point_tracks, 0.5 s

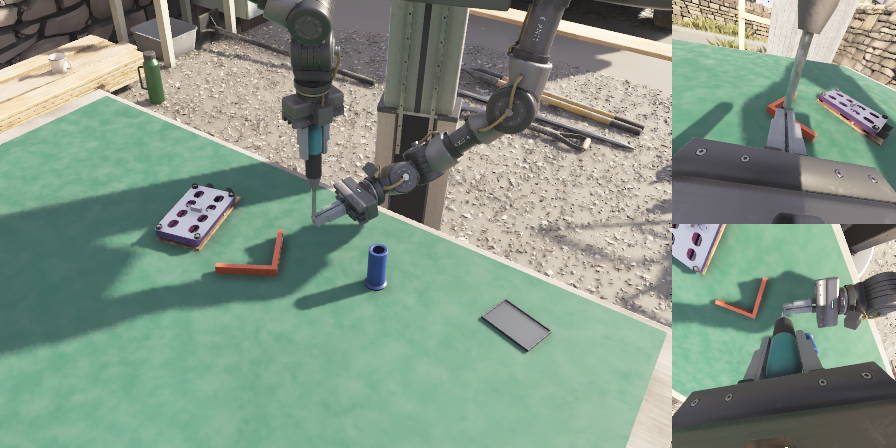R -45 -147 1227, -2 78 63, 84 -33 44, 33. L -38 -11 1345, -85 44 -28, -50 -55 67, 2. Base. Camera 926, 2 -78 -63
0: (312.0, 93.7, 1.151)
1: (300.9, 152.6, 1.215)
2: (323.8, 145.0, 1.238)
10: (363.7, 194.4, 1.379)
11: (314.9, 215.4, 1.352)
12: (319.8, 220.9, 1.338)
base: (0.000, 0.000, 0.000)

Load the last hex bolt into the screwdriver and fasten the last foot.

0: (312.7, 93.3, 1.153)
1: (309.0, 150.2, 1.223)
2: (317.0, 146.9, 1.233)
10: (364.1, 194.5, 1.378)
11: (315.3, 215.5, 1.350)
12: (319.9, 220.6, 1.337)
